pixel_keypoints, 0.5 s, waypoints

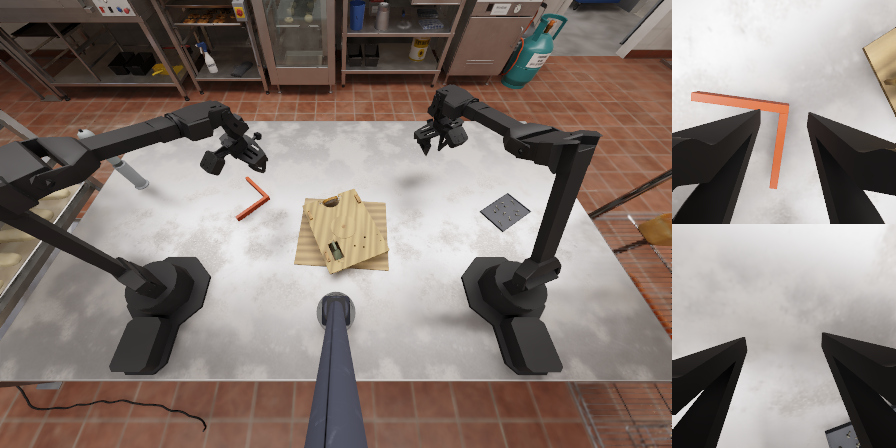R 347 -261 801, 20 50 84, 93 -36 0, 48. L -237 -170 685, 11 38 92, 77 56 -32, 30. Head 0 60. Camera 1412, 0 -50 -87

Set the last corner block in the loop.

R636344514614388523635389500 L402374501428422500417410500
